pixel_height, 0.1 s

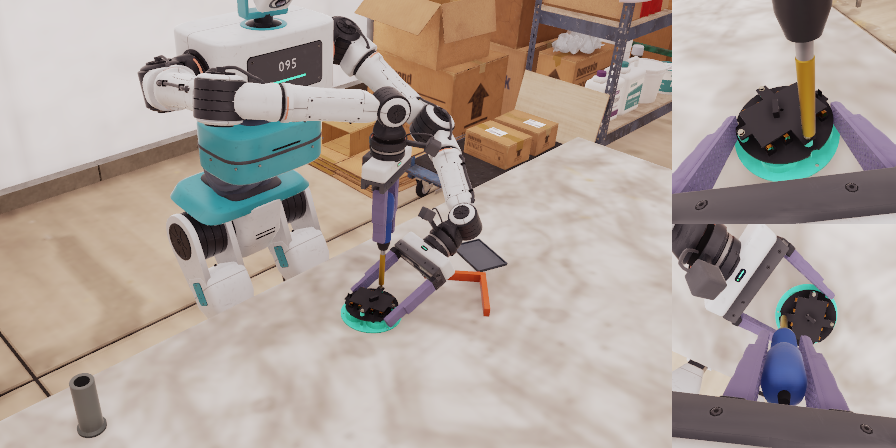R 101 737 1211, 0 100 0, -46 0 -89, 35. L 86 888 1174, -74 48 -47, -54 0 84, 107. Base. Camera 911, 1 51 86, 100 -1 0

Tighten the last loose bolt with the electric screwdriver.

R383230173500500500490 L372305018501500499494
